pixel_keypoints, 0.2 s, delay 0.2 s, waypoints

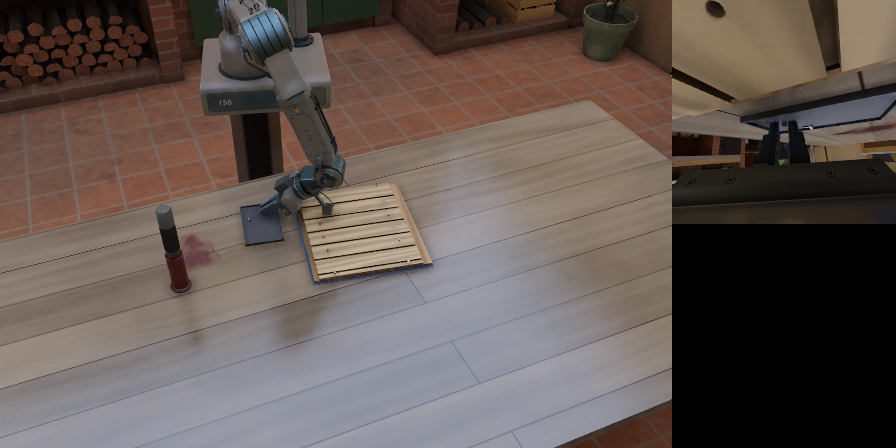R -182 -39 1670, -75 40 52, -16 66 -73, 10. Base. Camera 1097, 0 -75 -66

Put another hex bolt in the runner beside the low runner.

R462447501429473499427481502 B500500500
